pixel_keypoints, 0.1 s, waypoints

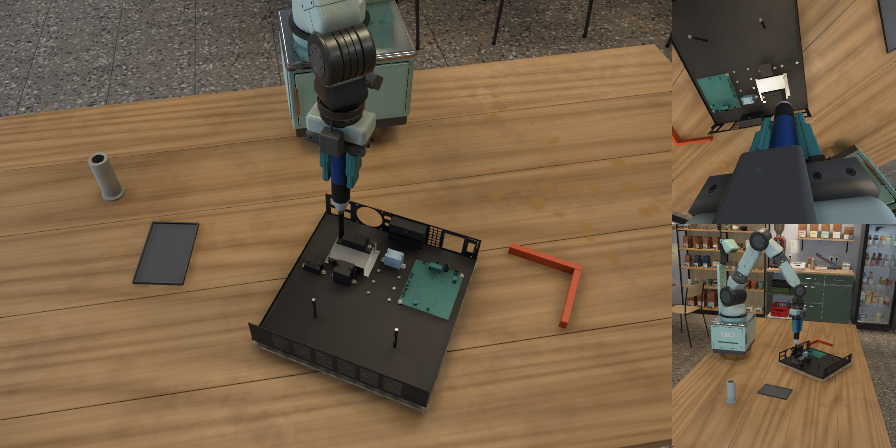R 8 -81 950, 0 66 75, -92 -30 26, 32. Camera 892, -2 -64 -76

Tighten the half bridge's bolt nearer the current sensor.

R504337503516430503492419501
